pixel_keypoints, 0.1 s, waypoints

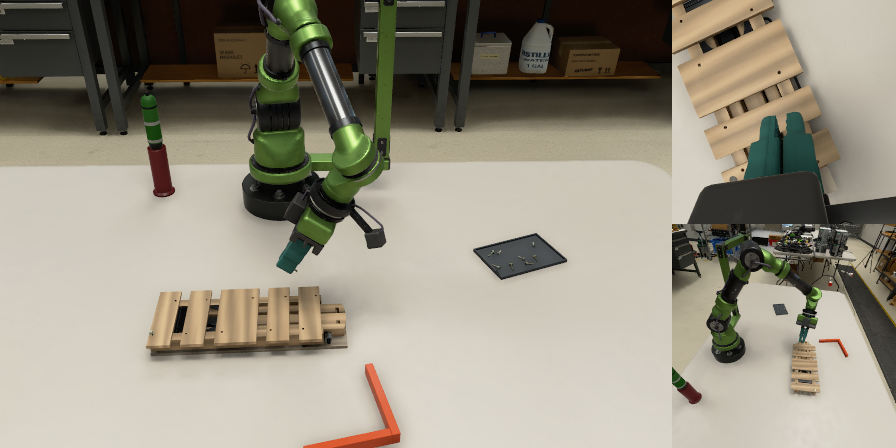R -75 58 990, -49 67 56, 18 -55 81, 6. Camera 723, 0 -83 -56

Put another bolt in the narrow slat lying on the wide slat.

R439501476401583479406570475
